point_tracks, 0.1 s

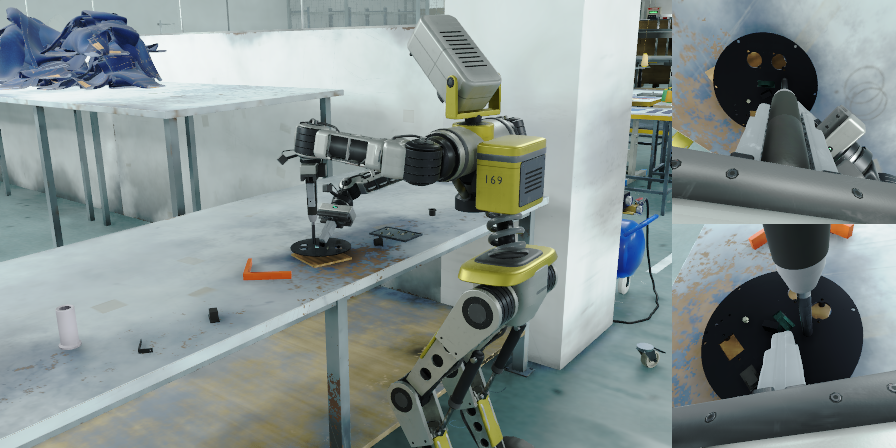R -37 44 2077, -39 75 -53, -87 -11 49, 0. L -69 -68 2042, 4 96 28, 14 -28 95, 31. Base. Camera 649, -3 -96 -27
0: (338.3, 208.1, 2.140)
1: (325.7, 237.7, 2.072)
2: (320.1, 236.9, 2.082)
10: (309.7, 160.8, 2.009)
11: (313.3, 198.2, 2.066)
12: (310.4, 202.3, 2.018)
base: (0.000, 0.000, 0.000)

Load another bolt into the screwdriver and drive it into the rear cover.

0: (338.2, 208.6, 2.141)
1: (325.7, 238.2, 2.073)
2: (320.1, 237.5, 2.083)
10: (309.4, 160.6, 2.008)
11: (312.2, 199.2, 2.051)
12: (311.1, 200.9, 2.032)
